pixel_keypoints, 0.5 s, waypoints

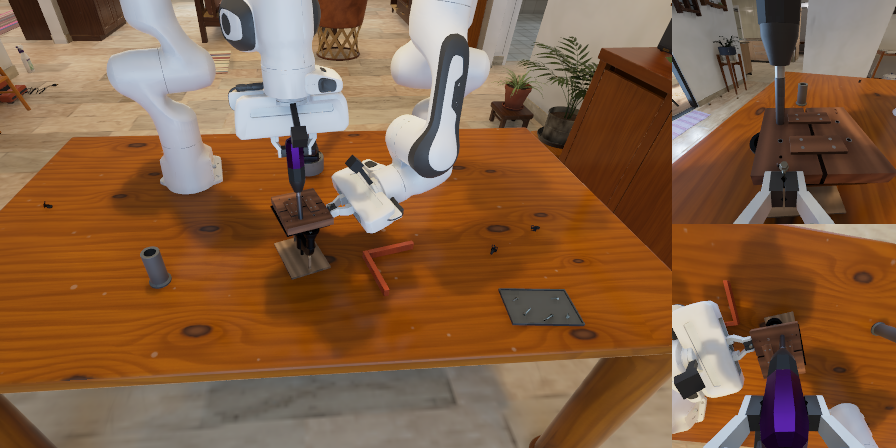R -78 -140 738, 0 80 60, -98 13 -17, 33. L -4 -33 869, -91 39 -16, -38 -58 72, 2. Camera 669, 1 -78 -63

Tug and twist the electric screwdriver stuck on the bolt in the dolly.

R454293504468387502447390504 L544446499495474497498480502
